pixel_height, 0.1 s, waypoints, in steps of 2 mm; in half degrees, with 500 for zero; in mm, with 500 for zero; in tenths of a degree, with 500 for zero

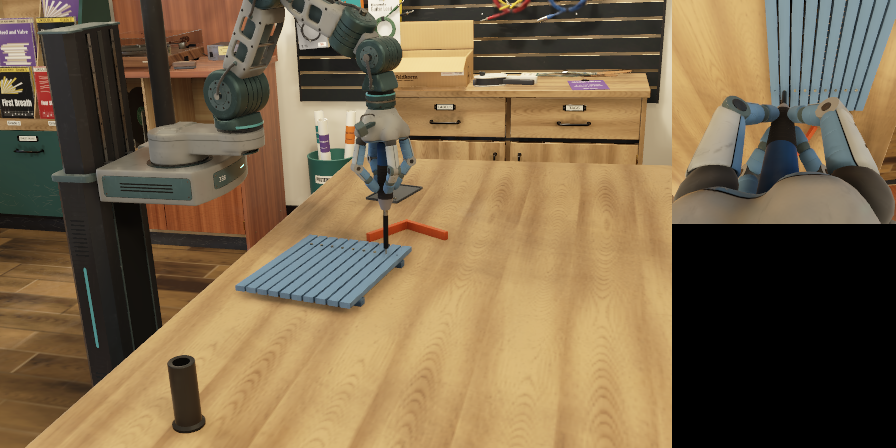R 75 461 1591, 0 100 -1, -31 1 95, 24, tips 0 -22 155, 20 0 155, 0 21 155, -21 0 155. Base. Camera 1400, -2 32 95, 100 5 0

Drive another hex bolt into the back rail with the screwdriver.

R383184469499500500486t499518491i473502483m495466478r535502476 B500500500
